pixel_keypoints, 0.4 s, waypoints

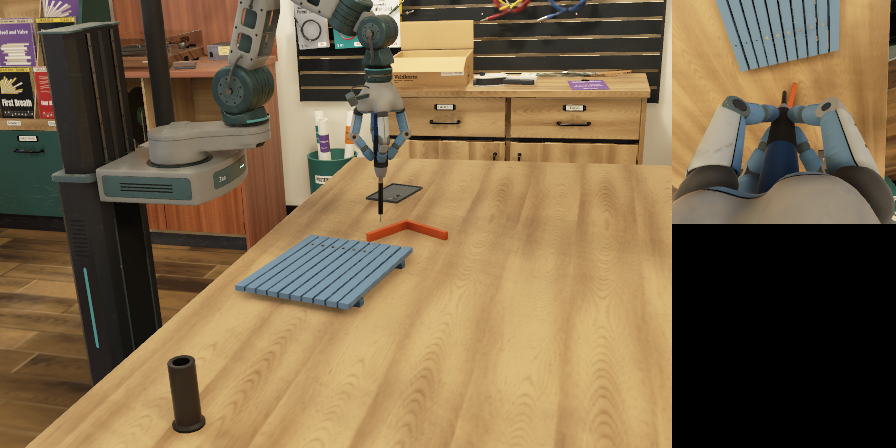R 97 -155 1770, 3 95 31, -11 -31 95, 24, tips 0 -22 155, 20 0 155, 0 21 155, -21 0 155. Base. Camera 1400, -5 -94 -32

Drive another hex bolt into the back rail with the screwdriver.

R546326478545412472541410465t499519490i473499483m493467479r533499478 B500500500
